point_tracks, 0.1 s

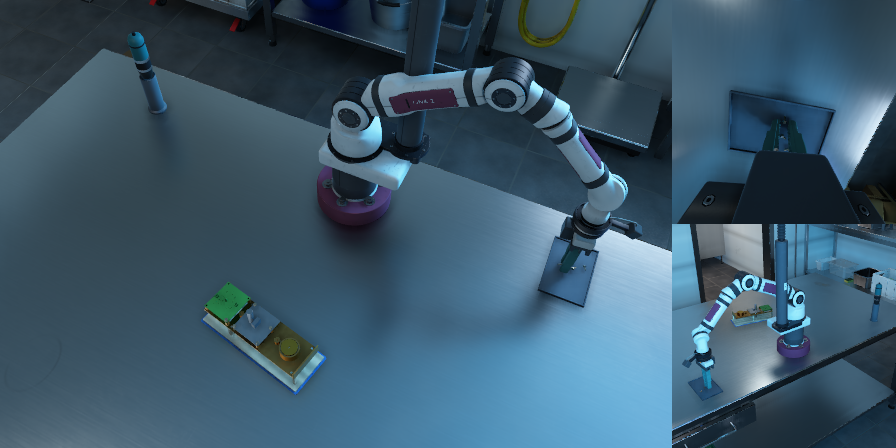R 487 84 1303, 0 58 82, 34 -77 54, 11. Camera 1128, 0 -58 -82
0: (583.8, 230.4, 1.205)
1: (563.9, 268.4, 1.294)
2: (565.9, 256.6, 1.311)

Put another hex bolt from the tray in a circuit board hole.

0: (583.7, 230.5, 1.205)
1: (564.3, 266.5, 1.298)
2: (565.5, 258.9, 1.309)
